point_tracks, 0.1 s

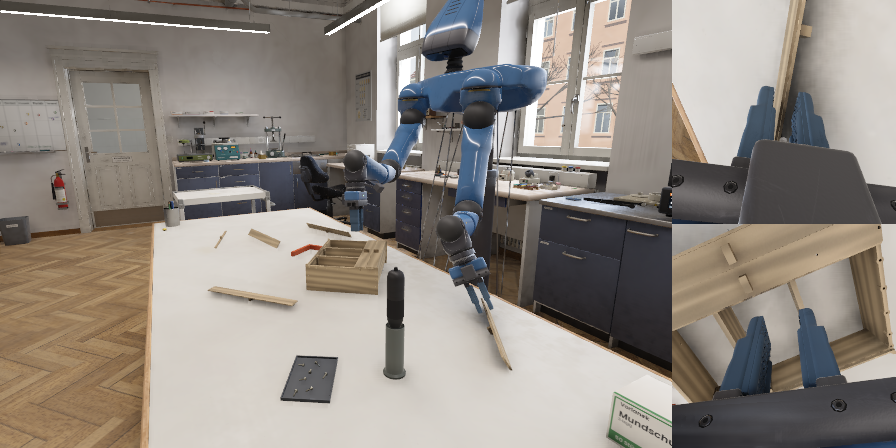R 71 12 1336, 3 100 8, -39 8 -92, 26. L 390 217 1038, 34 92 -21, -87 39 29, 18. Base. Camera 501, -2 -97 -23
0: (355.0, 191.0, 1.327)
1: (358.3, 225.9, 1.357)
2: (353.7, 227.2, 1.315)
10: (464.6, 262.9, 1.063)
11: (476.2, 308.0, 1.043)
12: (490.4, 303.2, 1.033)
base: (0.000, 0.000, 0.000)

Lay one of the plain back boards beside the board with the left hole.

0: (354.9, 190.9, 1.328)
1: (358.2, 225.8, 1.358)
2: (353.6, 227.0, 1.316)
10: (466.5, 266.3, 1.061)
11: (478.2, 311.6, 1.041)
12: (492.4, 306.9, 1.030)
base: (0.000, 0.000, 0.001)
